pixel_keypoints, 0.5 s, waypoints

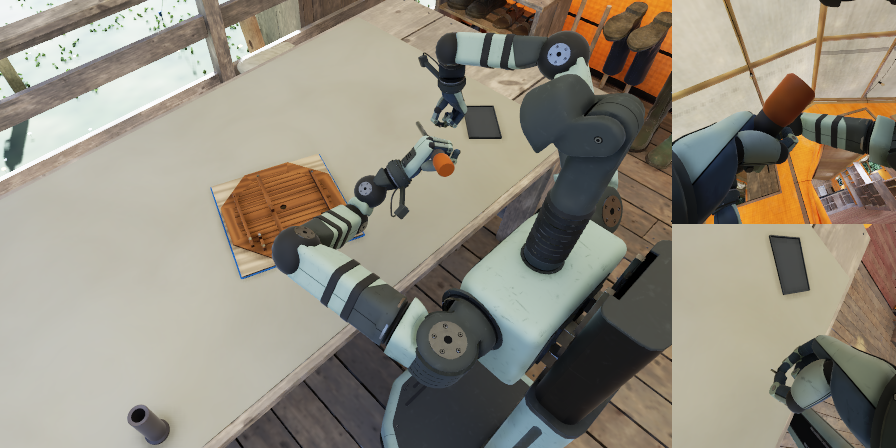R 262 -249 1248, -44 76 48, 82 13 55, 0, tips 15 33 90, 16 44 92, 6 37 59, -8 35 52. L 254 -143 998, 100 -1 8, -4 81 59, 0, tips 30 -53 86, 17 -31 58, 5 -30 57, -8 -28 51. Base. Camera 994, -4 -62 -79

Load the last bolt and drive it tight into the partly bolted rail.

R621304469586361466593367464t500501499i500499500m500500499r500500500 L564394499621403501622386498t499498499i501492489m500491491r499491493 B500500500
